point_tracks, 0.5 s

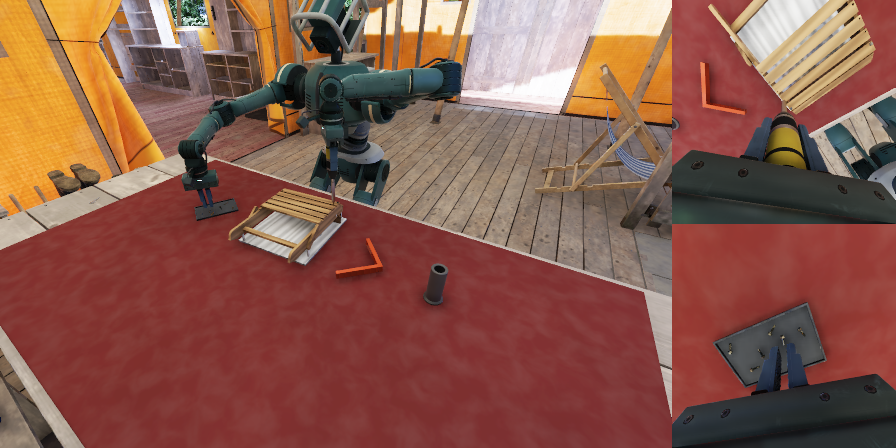R -472 -76 1111, 3 81 58, -96 18 -21, 10. L -10 -180 897, 2 82 57, -18 -56 81, 34. Base. Camera 598, -2 -82 -57
0: (197.8, 173.0, 1.041)
1: (211.4, 201.9, 1.114)
2: (202.9, 203.2, 1.108)
10: (330.5, 121.7, 0.828)
11: (330.1, 159.0, 0.918)
12: (333.1, 166.2, 0.875)
base: (0.000, 0.000, 0.000)

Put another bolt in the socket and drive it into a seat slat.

0: (198.0, 174.1, 1.044)
1: (211.6, 202.9, 1.116)
2: (203.1, 204.2, 1.110)
10: (330.5, 121.2, 0.828)
11: (330.9, 160.8, 0.904)
12: (332.1, 163.5, 0.888)
